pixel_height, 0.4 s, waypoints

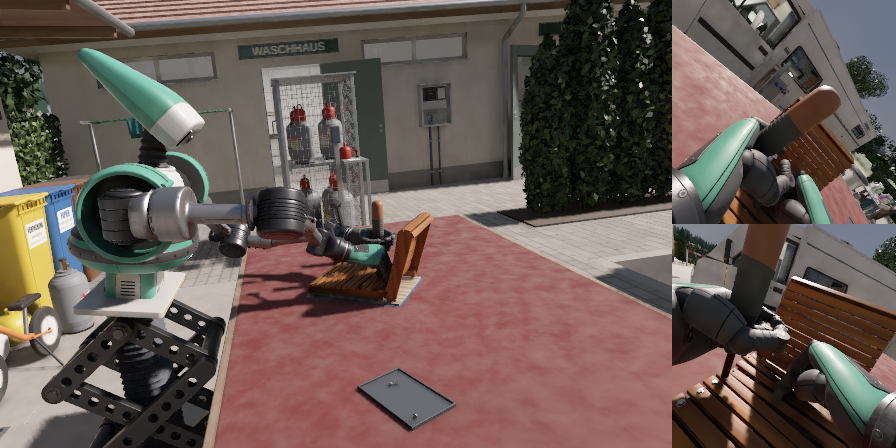R 100 440 1228, 42 86 28, 91 -39 -17, 0, tips 13 73 106, 21 26 113, 4 41 123, -11 40 118, -26 47 109. L 102 356 1253, 26 7 -96, -97 -1 -26, 1, tips 18 -35 106, 19 -60 108, 6 -42 79, -10 -40 67, -21 -39 60. Base. Camera 481, -2 22 97, 100 9 0

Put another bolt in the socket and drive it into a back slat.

R385274037499499501501t505501502i498503502m501495495r500501501l498502500 L383242124500500501501t500500500i499501500m500500497r500500498l500500499 B500500500
